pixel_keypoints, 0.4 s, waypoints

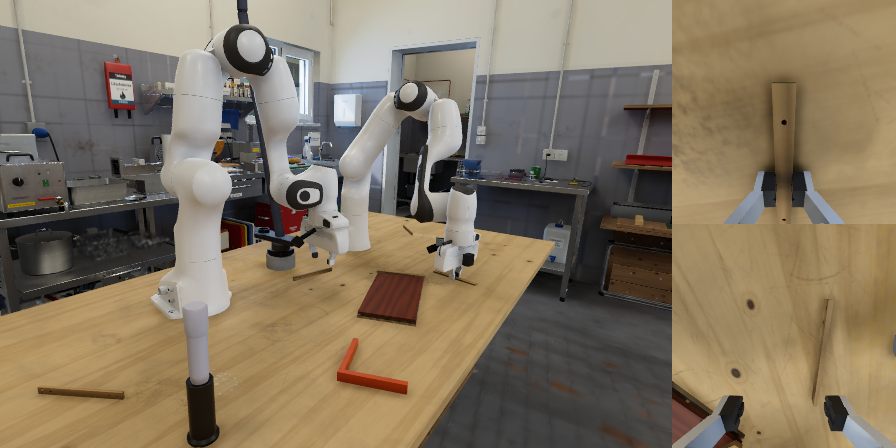R -42 104 1221, -2 97 24, -64 -19 75, 68. L 386 165 1274, -3 97 23, 74 -14 66, 12. Camera 464, 2 -97 -23

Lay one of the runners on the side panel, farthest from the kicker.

L620510492618564489615566494
